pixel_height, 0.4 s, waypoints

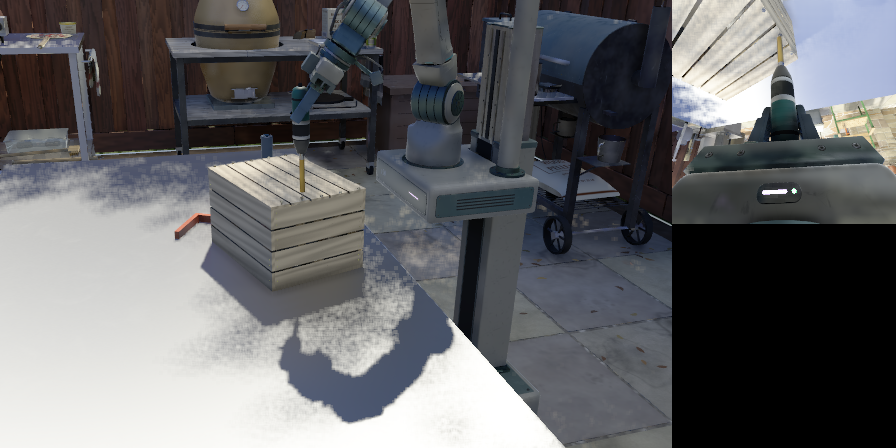R -69 292 1297, -56 83 -4, 7 0 -100, 34. Base. Camera 662, 1 37 93, 100 -2 0

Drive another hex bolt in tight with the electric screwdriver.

R295115365500500500466 B500500500
